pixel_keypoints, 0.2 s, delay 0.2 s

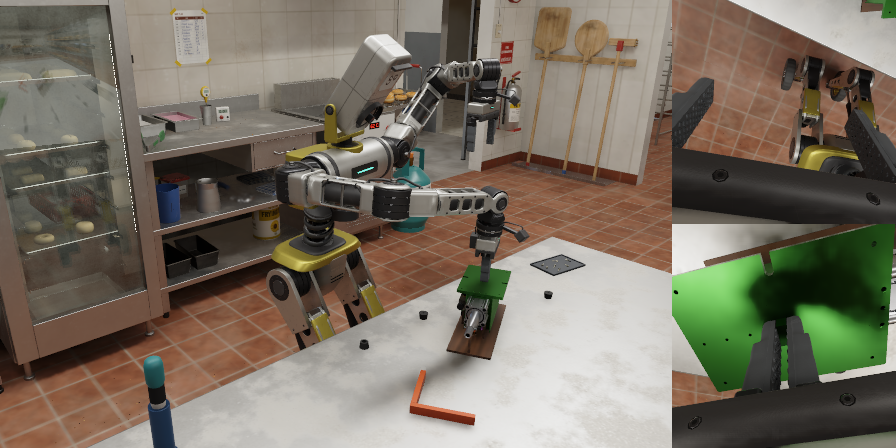R 389 135 1537, 0 93 36, -38 33 -86, 7. L 420 -233 1708, 0 94 35, -64 27 -72, 110. Base. Camera 798, -1 -94 -35

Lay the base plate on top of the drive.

R651513500648574498646579503 L646317500 B500500500
